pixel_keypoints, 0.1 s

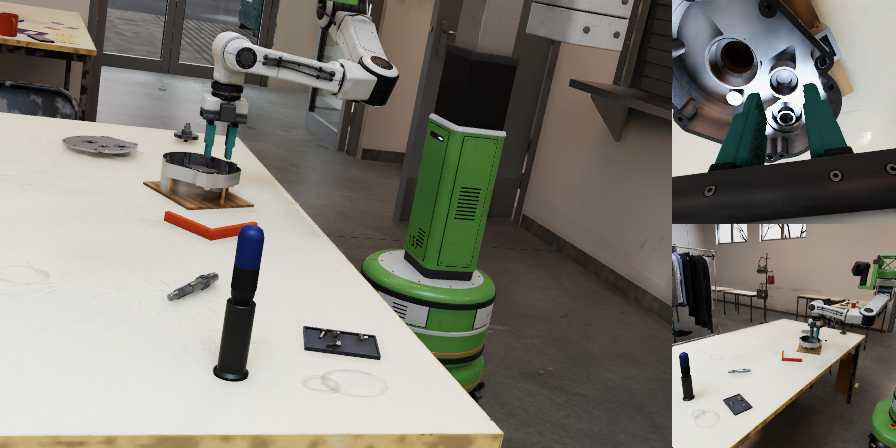R -259 -158 2056, -17 95 26, 94 8 34, 34. Base. Camera 553, 17 -95 -27

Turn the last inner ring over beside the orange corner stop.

R390304498370382498394387498 B500500500
